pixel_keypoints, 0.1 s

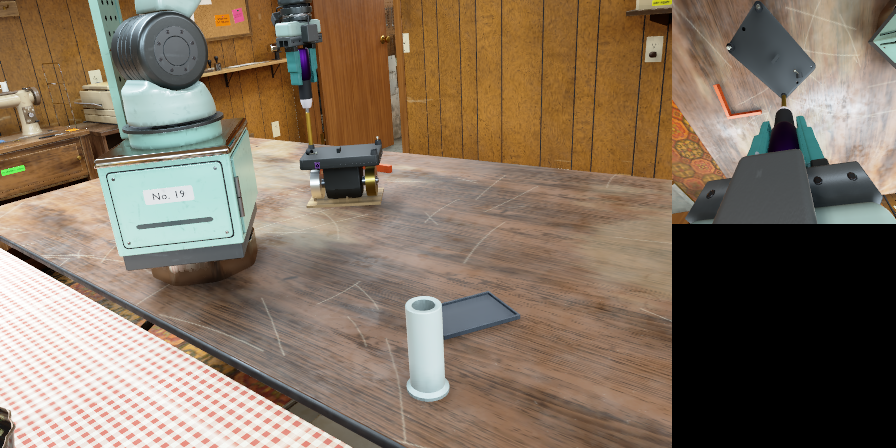R -73 -331 1286, 10 93 35, -70 31 -65, 35. Camera 408, -10 -93 -35

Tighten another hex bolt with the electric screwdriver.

R461201500470283492463284509
